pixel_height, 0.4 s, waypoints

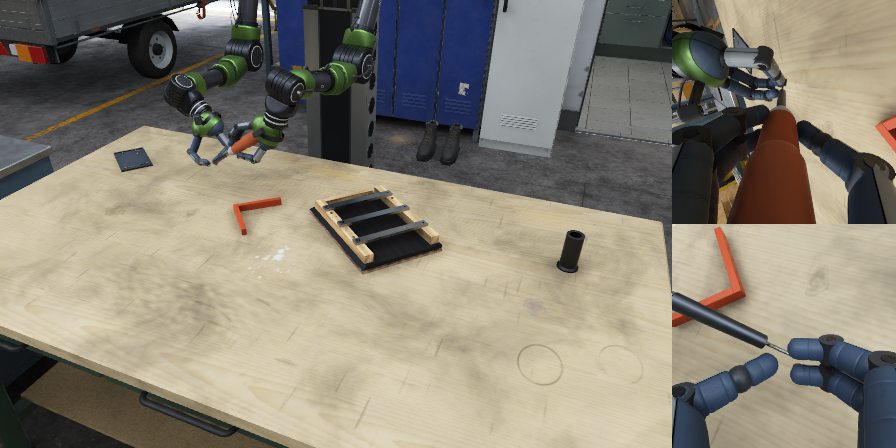R -354 677 1398, 11 80 -59, -99 10 -4, 7, tips 0 -13 129, 12 11 130, -12 12 130. L -262 604 1347, -74 57 35, 39 79 -47, 19, tips 0 17 144, 12 -20 146, -12 -20 146. Base. Camera 764, 0 53 85, 100 0 0

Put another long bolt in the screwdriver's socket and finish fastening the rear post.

R209150121500500500501t500500500i500501500m500500500 L238148161500500500485t500480490i500517493m500517494 B500500500
